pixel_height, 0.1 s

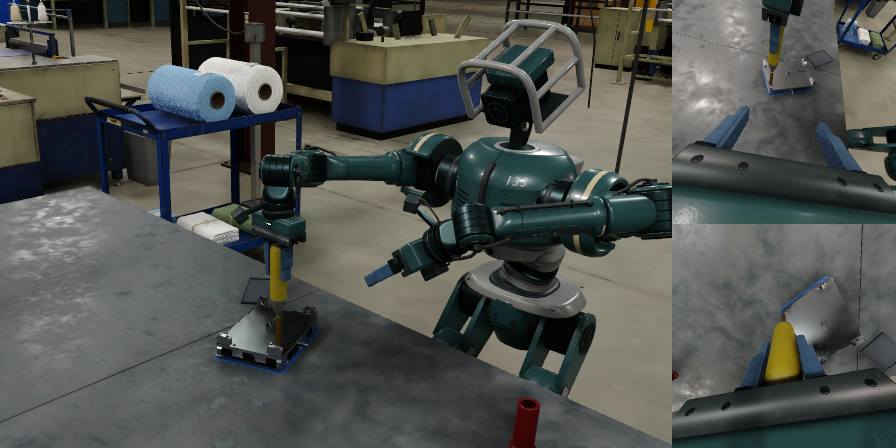R -96 585 1315, 0 100 0, -72 0 69, 34. L 115 520 1182, -57 63 53, 69 0 73, 90. Base. Camera 816, 1 34 94, 100 -3 0

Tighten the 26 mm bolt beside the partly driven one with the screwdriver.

R277273226501500500466 L389271296500500500500
